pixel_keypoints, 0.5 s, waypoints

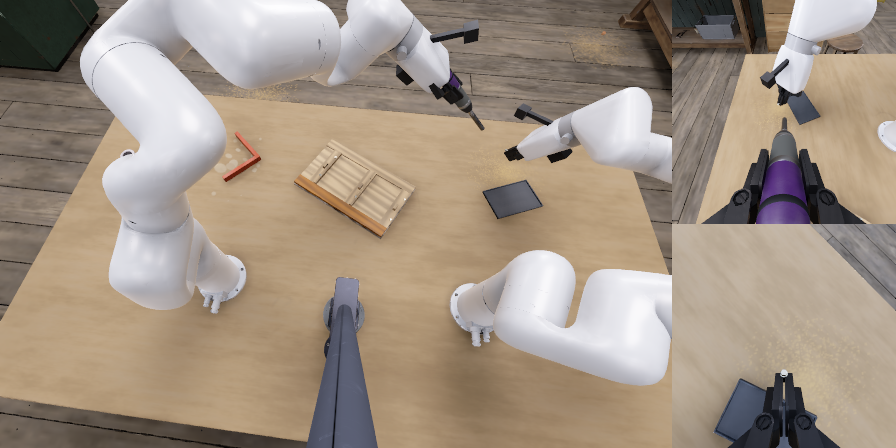R 497 -197 825, -27 10 96, 75 -60 27, 2. L 254 -301 659, 77 34 53, -12 91 -41, 29. Camera 785, 0 -41 -91

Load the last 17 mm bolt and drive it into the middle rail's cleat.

R723353508674388488674381488 L579243499613300508612291490
